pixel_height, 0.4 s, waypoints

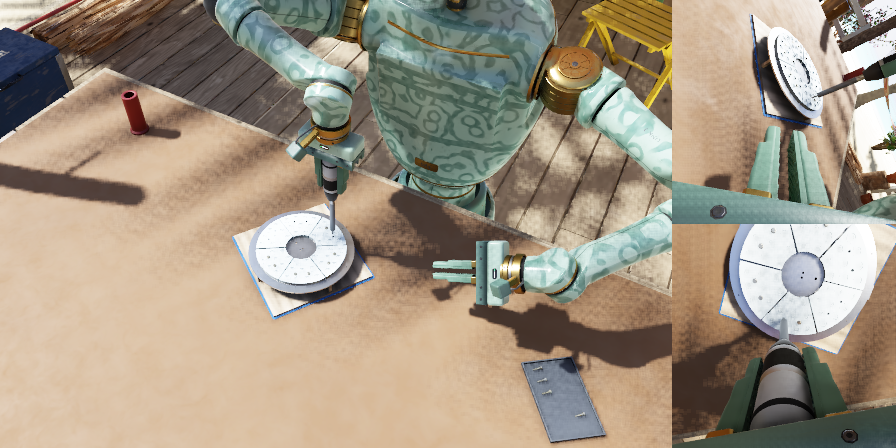R -8 782 800, 1 100 0, -87 1 50, 33. L 193 872 660, -86 38 34, 0 -67 75, 9. Base. Camera 976, 0 75 66, 100 0 0

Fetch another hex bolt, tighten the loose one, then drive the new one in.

R331183191500500500490 L449280099522483477501
